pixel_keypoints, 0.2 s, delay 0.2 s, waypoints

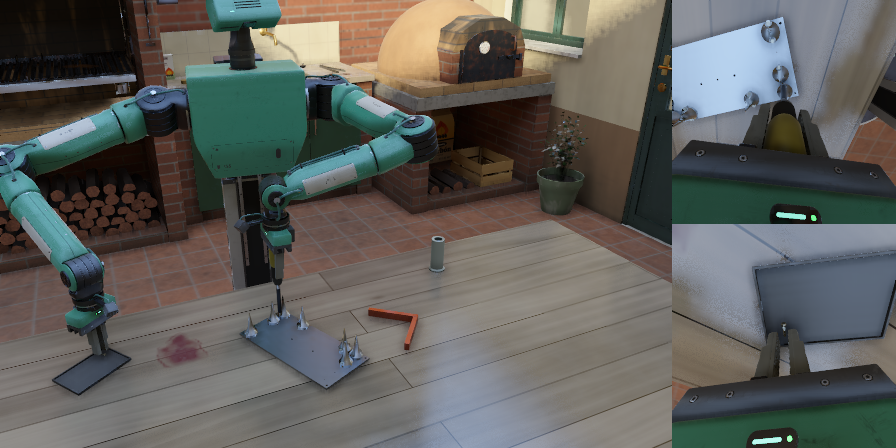R -572 298 1424, 2 91 42, -46 39 -80, 12. L -150 116 1487, -2 91 41, -39 -38 84, 34. Base. Camera 1637, -2 -91 -42

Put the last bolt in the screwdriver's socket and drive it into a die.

R256621502270678501260689501 L439506502439568493441574512 B500501500
